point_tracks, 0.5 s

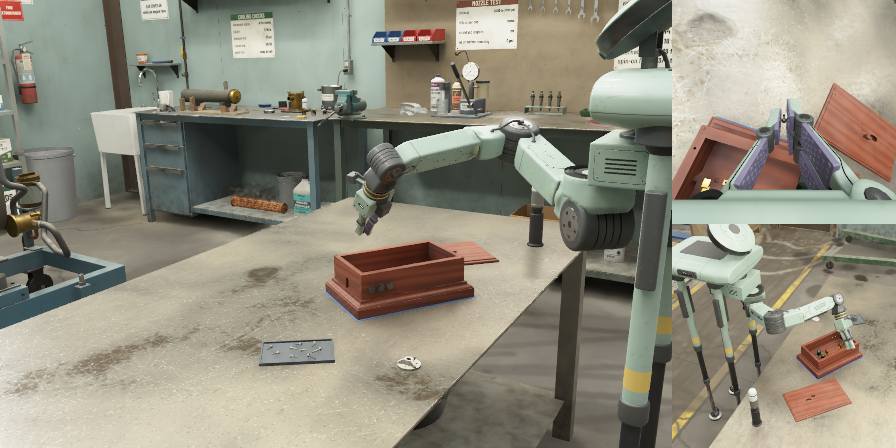R 67 9 1636, -19 59 79, 73 -46 51, 6. Base. Camera 1359, -3 -96 -27
0: (372.3, 197.1, 1.541)
1: (357.8, 228.8, 1.629)
2: (365.0, 224.1, 1.642)
base: (0.000, 0.000, 0.000)

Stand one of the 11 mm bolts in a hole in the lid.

0: (378.2, 187.8, 1.679)
1: (373.2, 226.9, 1.742)
2: (376.3, 223.1, 1.757)
